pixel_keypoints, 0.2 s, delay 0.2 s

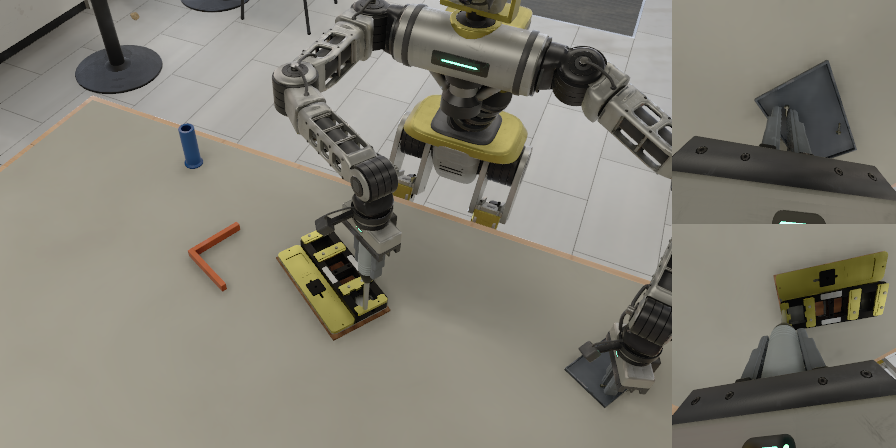R 59 71 1101, 0 68 73, -55 -61 57, 38. L 508 297 1119, 0 68 73, 12 -73 67, 10. Base. Camera 1799, 0 -68 -74

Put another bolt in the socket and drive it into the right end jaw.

R533494506538573508523549503 L794689501770731498772746504 B500500500
